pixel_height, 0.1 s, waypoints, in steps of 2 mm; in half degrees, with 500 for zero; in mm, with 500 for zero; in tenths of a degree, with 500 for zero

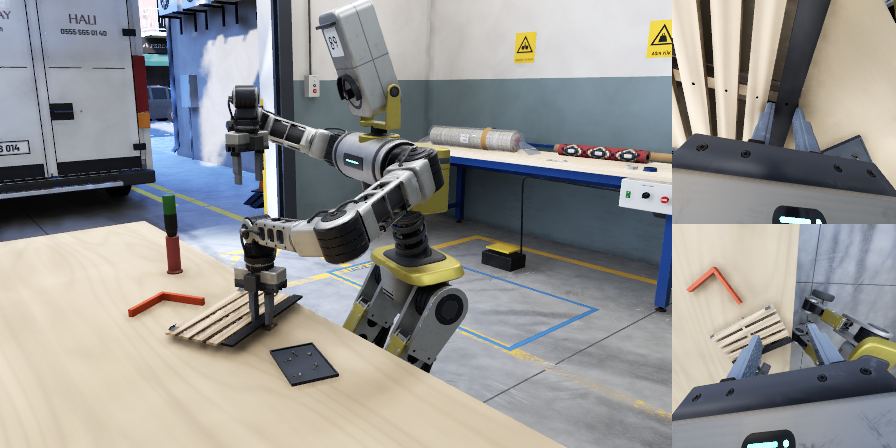R -232 236 1464, -1 100 0, 61 0 79, 64. L -174 515 1194, 0 100 0, 91 0 -42, 26. Base. Camera 1306, 0 24 97, 100 1 0

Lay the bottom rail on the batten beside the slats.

R248177535500501500500 L261317394500500500490 B500500499
